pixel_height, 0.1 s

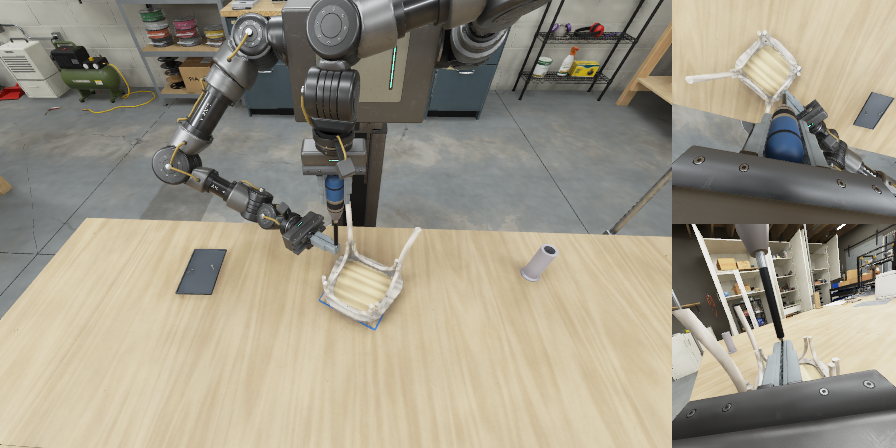R -16 581 455, 79 -10 -61, -61 1 -79, 2. L -9 413 451, 0 100 1, -100 0 1, 35. Base. Camera 713, -1 74 67, 100 2 0

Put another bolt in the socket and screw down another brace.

R334247134500500500498 L334196301500500500465 B500500500
